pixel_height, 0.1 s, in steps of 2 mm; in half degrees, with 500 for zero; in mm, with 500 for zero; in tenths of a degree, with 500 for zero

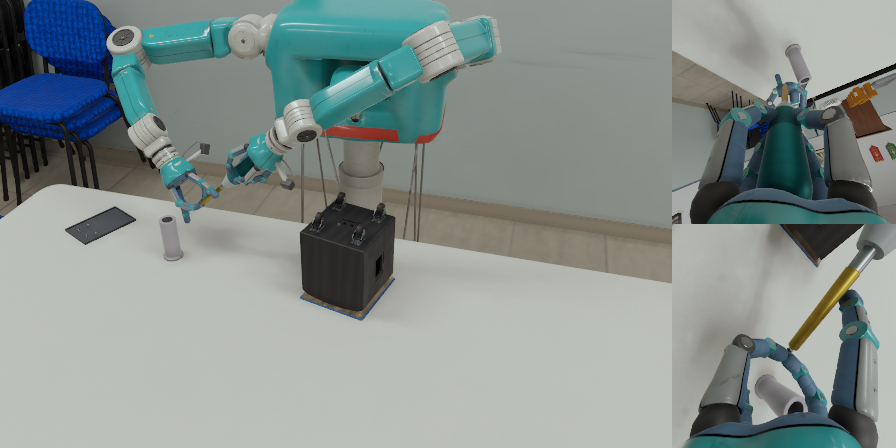R -324 813 1319, 56 71 -42, -60 0 -80, 0, tips 0 -4 111, 76 0 122, 0 6 111, -81 0 120. L -221 705 1285, -69 68 24, -7 26 -96, 26, tips 0 20 122, 20 0 122, 0 -20 122, -21 0 122. Base. Camera 1693, -1 55 84, 100 1 0

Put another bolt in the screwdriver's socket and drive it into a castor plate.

R200206440t500508494i500500499m500488491r497500498 L237174493500500500485t500470479i458504463m502539469r540504466 B500500500
